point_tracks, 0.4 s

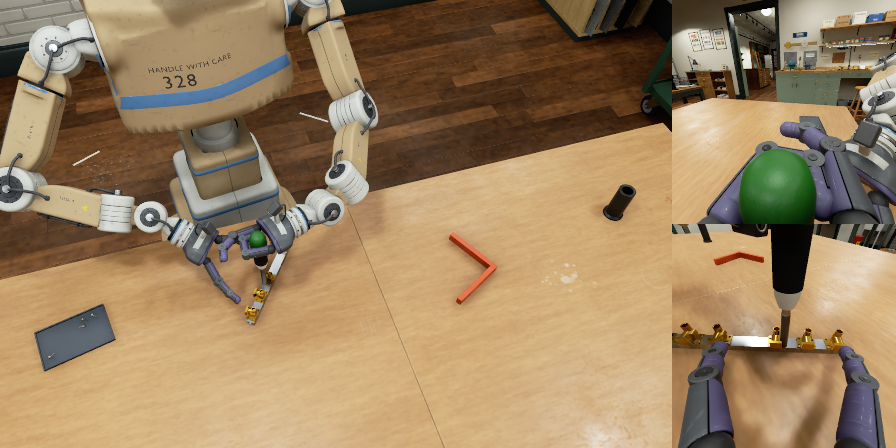R -194 102 1260, 84 50 22, -31 77 -56, 126, tips 0 -75 146, 0 74 147. L -220 70 1126, -83 45 -32, -55 -69 47, 0, tips 0 4 140, 0 19 67. Base. Camera 1131, 1 -59 -81
0: (198.7, 242.3, 1.234)
1: (259.8, 242.8, 1.301)
2: (233.6, 296.8, 1.220)
3: (0.000, -0.075, 0.146)
4: (0.000, 0.074, 0.147)
10: (276.3, 231.0, 1.165)
11: (221.3, 254.8, 1.131)
12: (226.0, 262.1, 1.122)
13: (0.000, 0.004, 0.140)
14: (0.000, 0.019, 0.067)
base: (0.000, 0.000, 0.000)

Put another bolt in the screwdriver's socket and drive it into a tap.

0: (195.9, 239.6, 1.229)
1: (257.4, 240.2, 1.296)
2: (230.9, 294.2, 1.215)
10: (275.9, 229.4, 1.164)
11: (221.5, 254.5, 1.127)
12: (226.5, 261.6, 1.118)
13: (0.000, -0.003, 0.138)
14: (-0.003, -0.010, 0.020)
